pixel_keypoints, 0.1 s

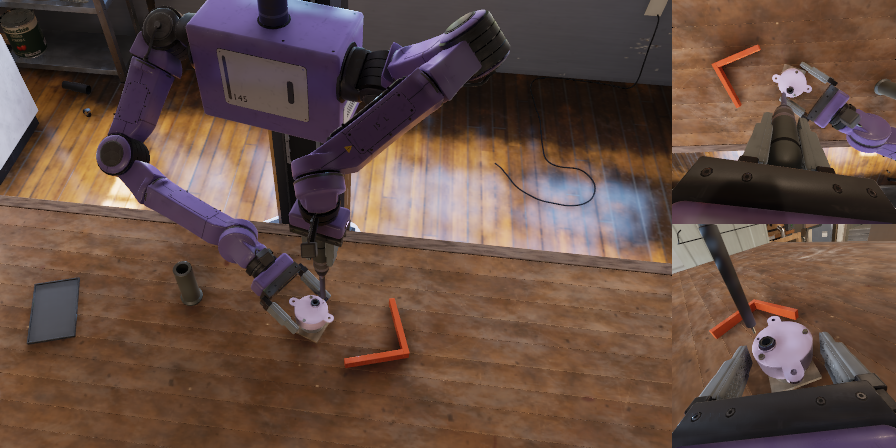R -56 180 1283, 71 69 -11, -65 60 -47, 88. L -27 54 1136, 0 61 79, -94 -28 22, 31. Base. Camera 1923, 0 -62 -79

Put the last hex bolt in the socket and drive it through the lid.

R433570500490605500455656500 L483480500479540497489545503 B500500500
